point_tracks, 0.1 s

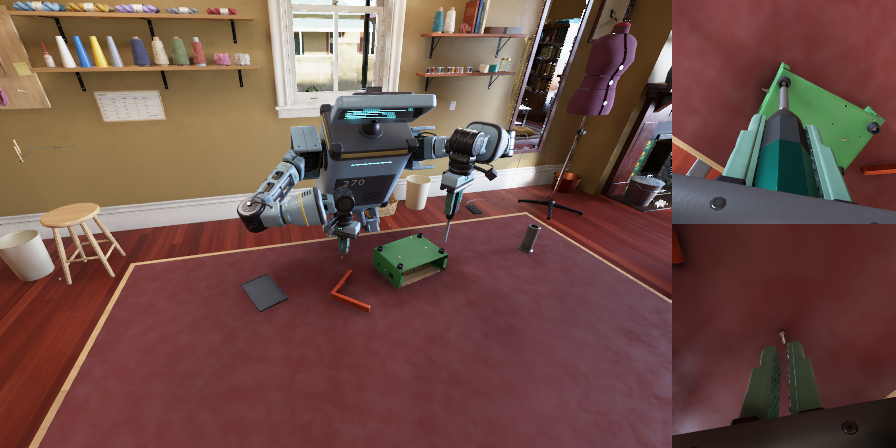R 28 96 1126, 1 85 52, -91 -20 35, 9. L 360 -48 942, 0 86 52, -74 34 -57, 31. Base. Camera 688, 0 -86 -51
0: (342.5, 221.2, 1.064)
1: (346.1, 249.6, 1.121)
2: (338.9, 247.8, 1.132)
10: (458.8, 171.1, 0.881)
11: (446.2, 210.1, 0.928)
12: (454.9, 204.9, 0.957)
base: (0.000, 0.000, 0.000)

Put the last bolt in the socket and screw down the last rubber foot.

0: (342.5, 221.4, 1.064)
1: (346.1, 249.9, 1.122)
2: (338.8, 248.0, 1.132)
10: (458.8, 170.7, 0.880)
11: (447.6, 209.0, 0.932)
12: (453.6, 205.4, 0.952)
